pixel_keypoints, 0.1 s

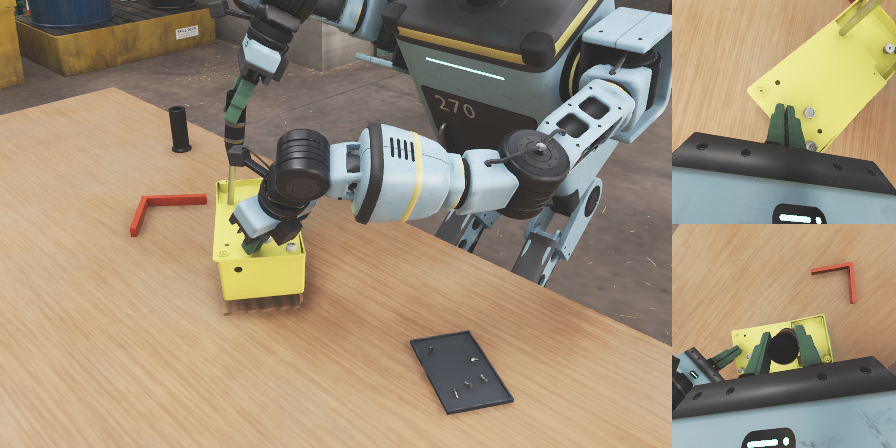R -167 -182 1056, -47 81 34, -17 -47 87, 33. L -127 30 995, -41 50 76, 71 -35 61, 2. Base. Camera 656, 0 -86 -51

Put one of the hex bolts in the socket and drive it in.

R425227503396336507394324499 L442480509424537510410547507 B500500500
